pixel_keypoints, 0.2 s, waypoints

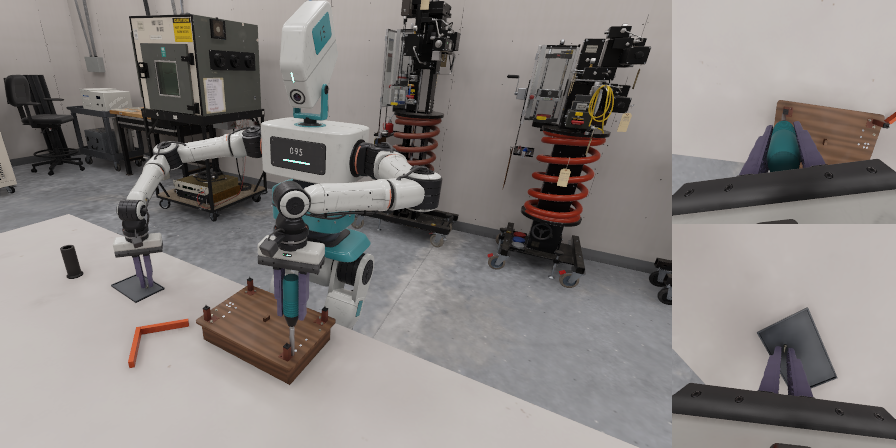R -614 191 1183, -6 89 44, -93 11 -34, 11. L -97 190 798, -4 92 40, -97 -13 20, 37. Base. Camera 687, 4 -92 -40

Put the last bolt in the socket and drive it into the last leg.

R305538500315586499308587502 L455559501451629496460631505 B500500500
